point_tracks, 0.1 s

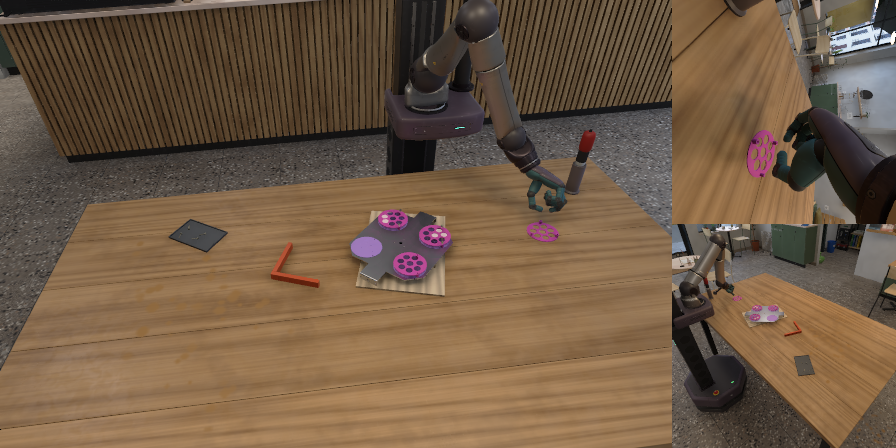R 594 -29 1318, -6 100 7, 99 7 -15, 7, tips 18 31 107, 18 63 108, 6 44 74, -10 40 66, -21 39 59. Base. Camera 877, -4 -78 -62
0: (548.6, 170.0, 1.310)
1: (539.8, 212.3, 1.320)
2: (549.8, 212.9, 1.316)
3: (0.018, 0.031, 0.107)
4: (0.018, 0.063, 0.108)
5: (0.006, 0.044, 0.074)
6: (-0.010, 0.040, 0.066)
7: (-0.021, 0.039, 0.059)
base: (0.000, 0.000, 0.000)

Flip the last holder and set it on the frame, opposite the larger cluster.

0: (544.1, 176.5, 1.349)
1: (537.3, 217.4, 1.342)
2: (547.1, 218.0, 1.338)
7: (-0.021, 0.040, 0.060)
